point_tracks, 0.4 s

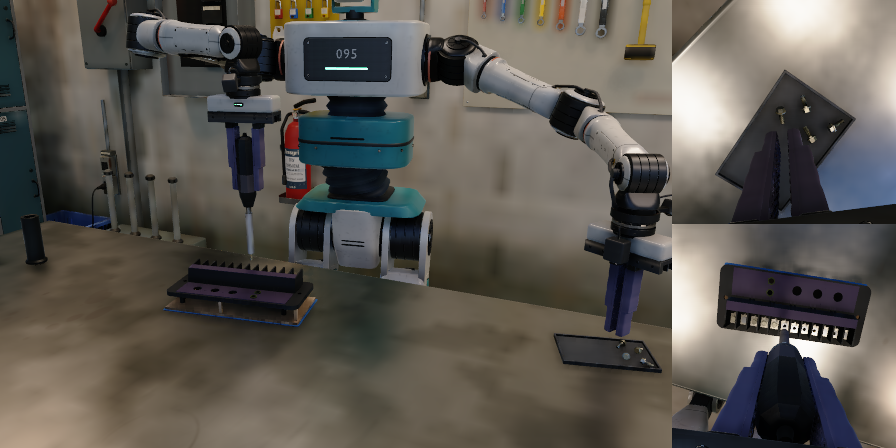R -170 -79 1120, 1 96 29, -97 -7 24, 33. L 469 169 966, 0 95 30, 53 25 -81, 9. Base. Camera 495, 0 -96 -29
0: (243.8, 119.5, 1.085)
1: (259.9, 182.8, 1.114)
2: (234.5, 181.4, 1.127)
10: (627.0, 257.1, 0.930)
11: (624.7, 328.1, 0.954)
12: (608.6, 321.2, 0.978)
base: (0.000, 0.000, 0.000)

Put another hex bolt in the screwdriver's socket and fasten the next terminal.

0: (244.6, 126.2, 1.089)
1: (252.6, 188.6, 1.121)
2: (243.0, 188.1, 1.126)
10: (627.9, 262.6, 0.936)
11: (625.7, 333.0, 0.960)
12: (609.5, 325.9, 0.984)
